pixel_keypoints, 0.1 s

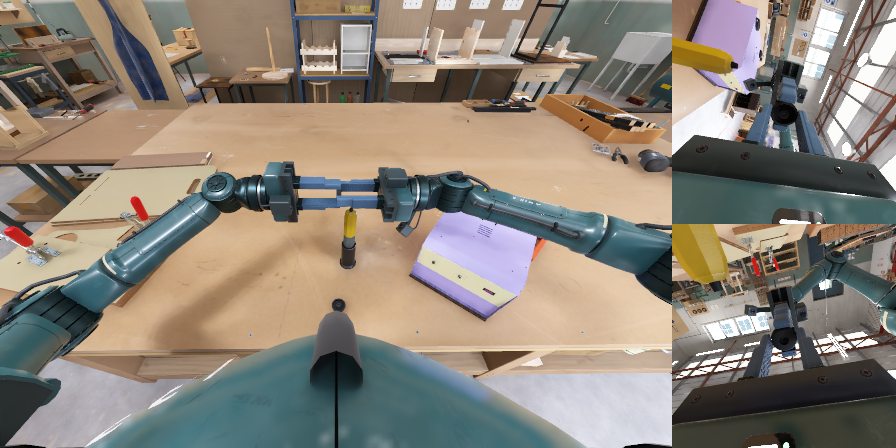R 13 -58 429, -100 0 0, 0 72 -69, 34. L -3 -57 427, 100 1 1, 1 -70 -72, 34. Base. Head 0 46. Camera 556, 0 -69 -72

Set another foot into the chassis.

R568453500505442496506465505 L435454502497431488497474511 B500500500 E500499
